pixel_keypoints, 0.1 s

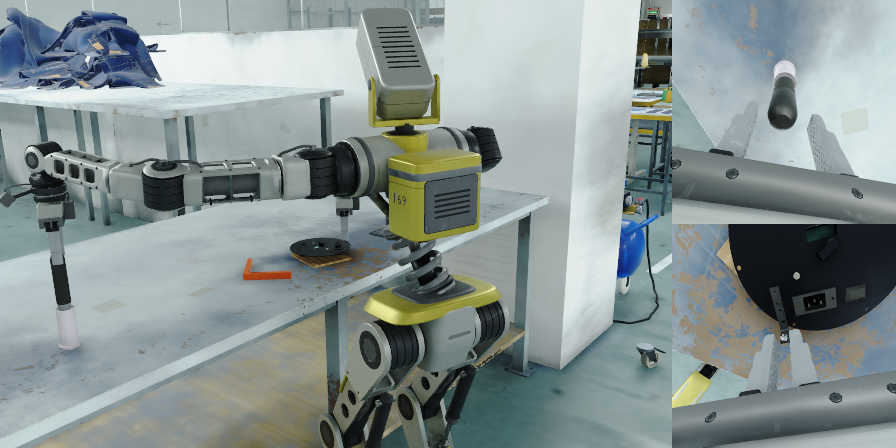R 26 32 1980, 4 96 27, -1 -27 96, 14. L -590 65 1445, 3 96 27, -31 -25 92, 52. Base. Camera 649, -3 -96 -27

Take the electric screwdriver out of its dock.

R507455500508517500508513500 L218488507227561507224576507
